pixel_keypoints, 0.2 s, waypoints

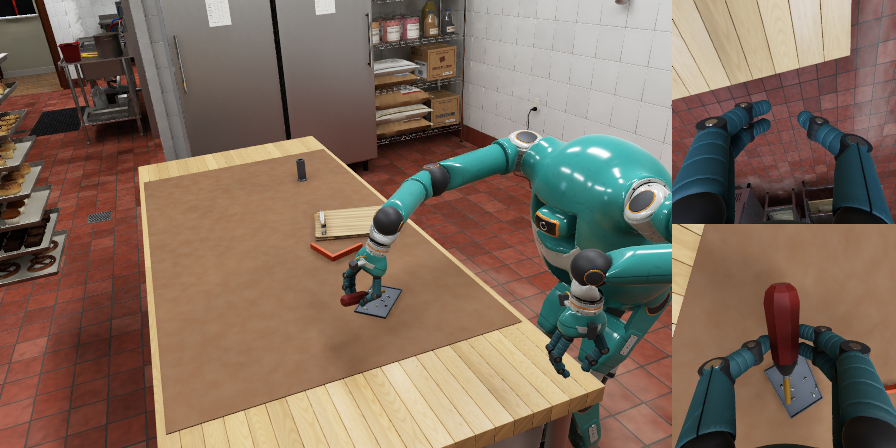R 57 191 1387, -30 85 44, -69 -51 52, 24, tips 0 -21 145, 12 21 146, -12 21 146. L 488 290 1076, 7 89 45, 100 -9 2, 29, tips 0 24 145, 12 -22 146, -12 -23 146. Base. Camera 1669, -7 -89 -45

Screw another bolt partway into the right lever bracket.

R531538529522596533516586530t500522491i500483494m500483494 L744639500748707500724712500t500500500i500499500m500500500 B500500500
